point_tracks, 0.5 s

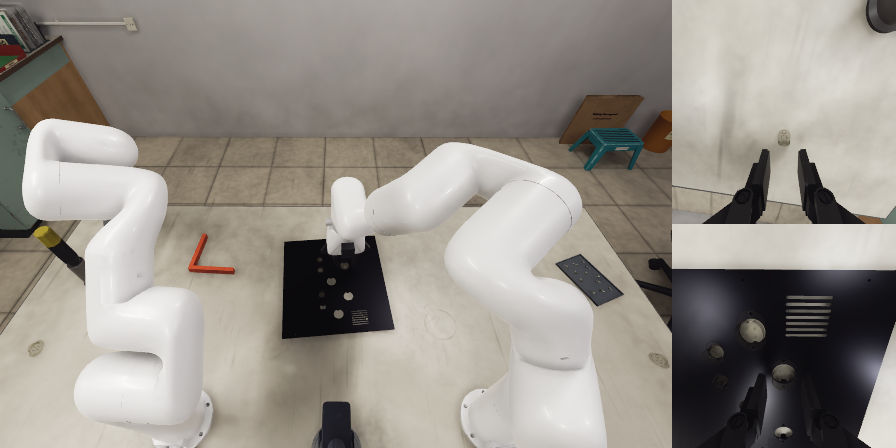R 26 101 925, 0 66 75, 100 -7 6, 36. L -626 -11 991, 0 66 75, -98 16 -14, 29. Camera 806, 0 -66 -75
0: (345.1, 231.1, 0.835)
1: (334.4, 258.9, 0.923)
2: (353.8, 257.5, 0.927)
10: (110.3, 190.8, 0.901)
11: (122.2, 220.8, 0.988)
12: (139.2, 218.3, 0.995)

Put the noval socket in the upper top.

0: (377.2, 215.2, 0.809)
1: (363.2, 246.2, 0.896)
2: (382.5, 242.8, 0.903)
10: (110.1, 190.9, 0.901)
11: (122.1, 220.8, 0.988)
12: (139.0, 218.3, 0.995)
